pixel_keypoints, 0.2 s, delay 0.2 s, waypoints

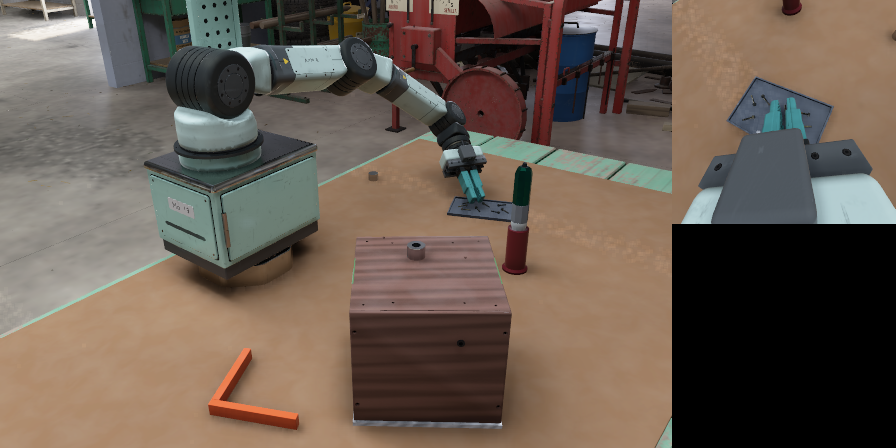R 324 -65 1440, 22 86 -46, -97 15 -20, 10. Camera 634, -4 -89 -45

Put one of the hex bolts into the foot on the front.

R622398501644460502632463502
